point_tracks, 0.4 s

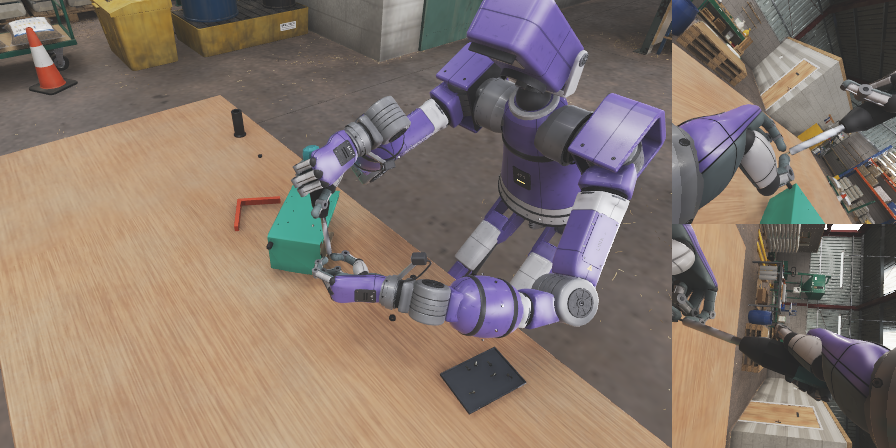R -85 -69 824, -86 33 39, -20 47 -86, 0, tips 64 96 78, 21 38 87, 5 32 78, -11 24 59. L -20 67 891, -52 -51 68, 85 -34 40, 1, tips 18 -35 106, 19 -57 108, 6 -45 63, -10 -43 56. Base. Camera 845, 0 -76 -65
0: (345.3, 161.1, 0.778)
1: (291.2, 183.9, 0.833)
2: (288.0, 188.1, 0.816)
3: (0.064, 0.096, 0.078)
4: (0.021, 0.038, 0.087)
5: (0.005, 0.032, 0.078)
6: (-0.011, 0.024, 0.059)
10: (358.4, 292.8, 0.809)
11: (329.7, 254.1, 0.896)
12: (320.9, 257.9, 0.887)
13: (0.018, -0.035, 0.106)
14: (0.019, -0.057, 0.108)
15: (0.006, -0.045, 0.063)
16: (-0.010, -0.043, 0.056)
base: (0.000, 0.000, 0.000)

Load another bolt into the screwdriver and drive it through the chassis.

0: (344.8, 156.4, 0.773)
1: (290.7, 179.9, 0.829)
2: (287.5, 184.1, 0.812)
3: (0.064, 0.095, 0.080)
4: (0.021, 0.038, 0.078)
5: (0.005, 0.033, 0.070)
6: (-0.011, 0.027, 0.053)
10: (358.5, 292.5, 0.809)
11: (329.8, 254.0, 0.895)
12: (321.0, 257.7, 0.887)
13: (0.018, -0.036, 0.106)
14: (0.018, -0.059, 0.108)
15: (0.006, -0.044, 0.071)
16: (-0.010, -0.041, 0.065)
